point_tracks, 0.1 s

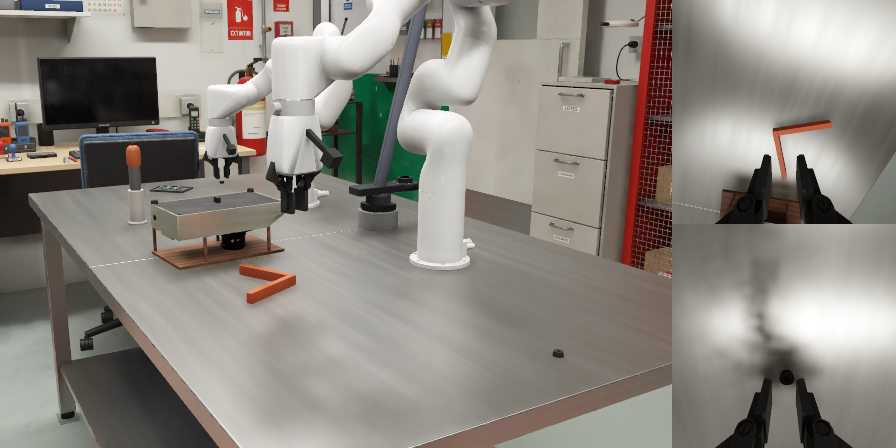R -382 -177 2429, 0 97 23, -87 11 -49, 25. L -75 -47 1313, 0 97 23, -68 17 -72, 25. Camera 439, 0 -97 -23
0: (219.4, 134.0, 2.401)
1: (226.9, 169.4, 2.439)
2: (214.3, 170.4, 2.418)
10: (292.8, 130.6, 1.285)
11: (284.4, 199.0, 1.297)
12: (302.3, 195.4, 1.329)

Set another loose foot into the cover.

0: (219.3, 133.9, 2.400)
1: (226.9, 169.4, 2.439)
2: (214.3, 170.4, 2.418)
10: (310.7, 135.3, 1.242)
11: (302.2, 206.1, 1.253)
12: (319.5, 202.1, 1.287)
